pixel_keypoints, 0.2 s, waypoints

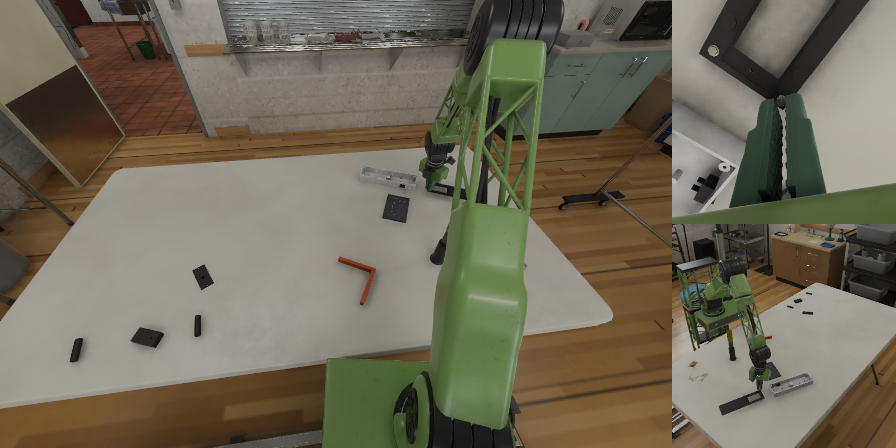R 409 -150 1114, 13 62 77, 56 60 -57, 6. Base. Head 2 48. Camera 747, 0 -67 -74

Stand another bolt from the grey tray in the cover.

R596417502590447499592450505 B500500500
